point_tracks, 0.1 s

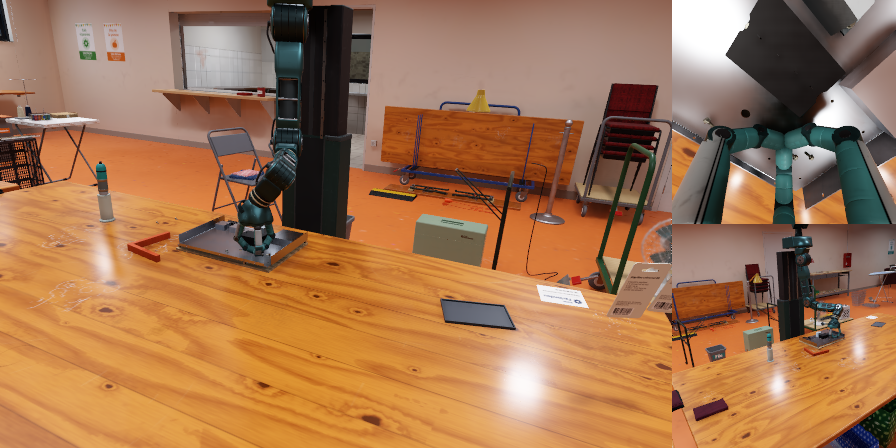R -223 84 1168, -4 94 34, 98 11 -18, 0, tips 0 -8 136, 8 5 136, -7 4 135. Base. Camera 494, 5 -94 -34
0: (254.4, 212.3, 1.127)
1: (252.0, 252.5, 1.170)
2: (258.7, 253.4, 1.166)
3: (0.000, -0.008, 0.136)
4: (0.008, 0.005, 0.136)
5: (-0.007, 0.004, 0.135)
base: (0.000, 0.000, 0.000)

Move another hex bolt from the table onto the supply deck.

0: (254.6, 212.8, 1.128)
1: (252.1, 253.1, 1.171)
2: (258.9, 253.9, 1.167)
3: (0.000, -0.006, 0.134)
4: (0.003, 0.002, 0.133)
5: (-0.005, 0.002, 0.133)
